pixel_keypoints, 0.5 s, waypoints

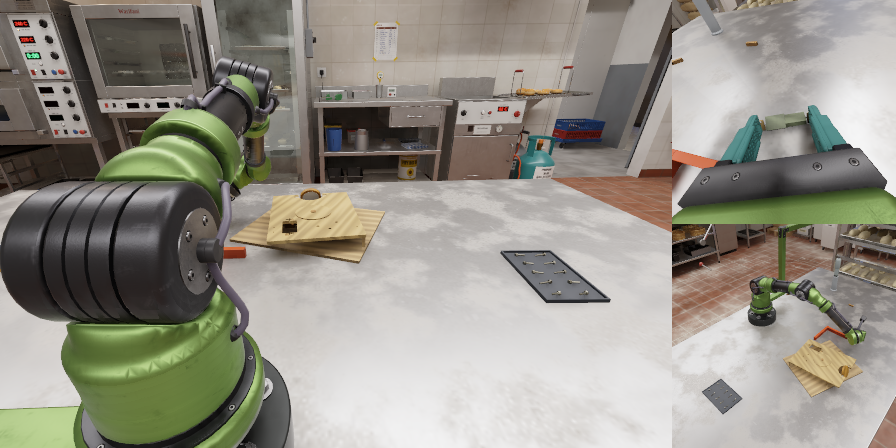R -368 -11 722, -82 57 -5, -34 -40 85, 66. Camera 314, -1 -90 -43

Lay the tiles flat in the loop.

R385449500340502504343482496
